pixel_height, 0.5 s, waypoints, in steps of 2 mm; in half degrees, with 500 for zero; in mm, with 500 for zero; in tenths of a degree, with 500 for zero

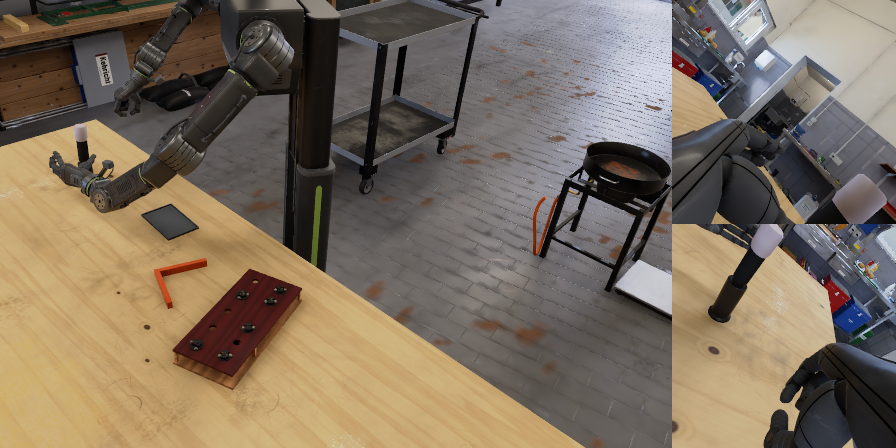R -586 886 1796, 0 100 0, -84 0 -54, 2, tips 14 29 90, 15 50 92, 5 37 62, -8 34 55, -18 33 50. L -655 877 1506, -27 -7 96, 95 13 28, 81, tips 13 10 103, 18 -86 105, 3 -89 105, -11 -90 102, -24 -88 86. Base. Camera 1787, 4 57 82, 100 -8 0

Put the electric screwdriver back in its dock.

done
